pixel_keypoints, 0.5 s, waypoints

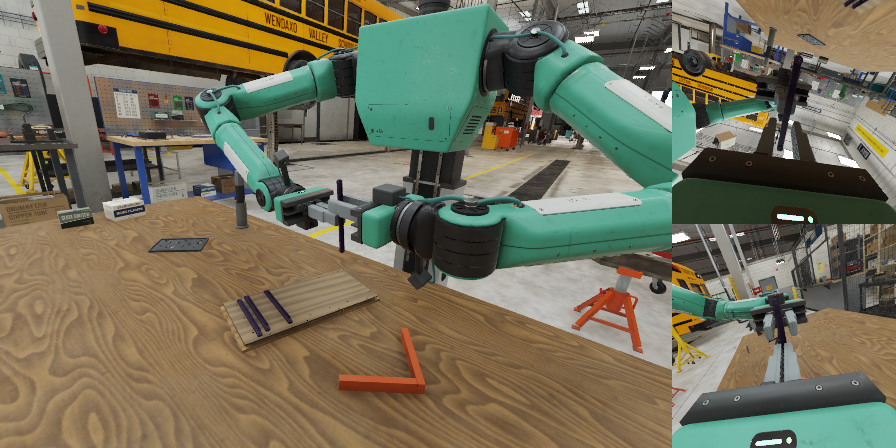R 0 -11 521, 64 27 -72, -77 27 -58, 3. L 11 -33 495, -68 -25 69, -73 29 -62, 22. Base. Camera 1155, 4 -94 -33

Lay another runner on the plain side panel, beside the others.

R462466500503488497495491503 L583504453509480464525471460 B500500500
